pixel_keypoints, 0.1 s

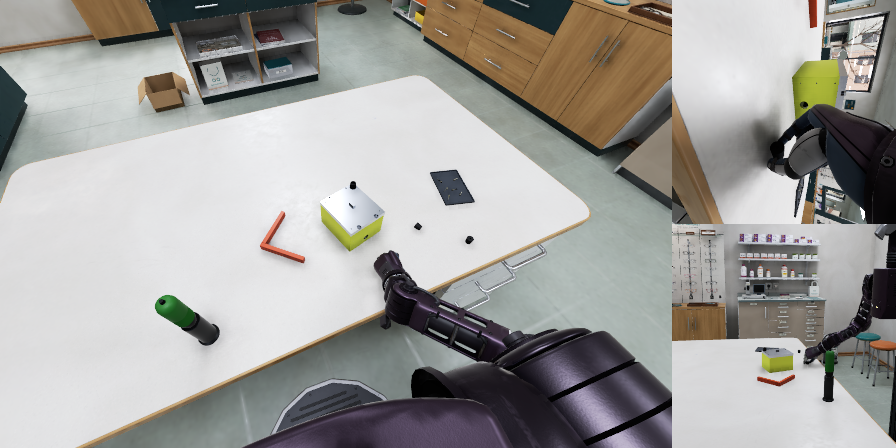R 154 117 722, 52 9 85, -63 -63 46, 12, tips 13 21 105, 13 55 106, 5 37 55, -8 35 48, -18 35 44. Base. Head -18 54. Camera 1426, 0 -59 -81

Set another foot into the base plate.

R544561495563573498552557503t500501500i500502500m500501504r500500502l500499501
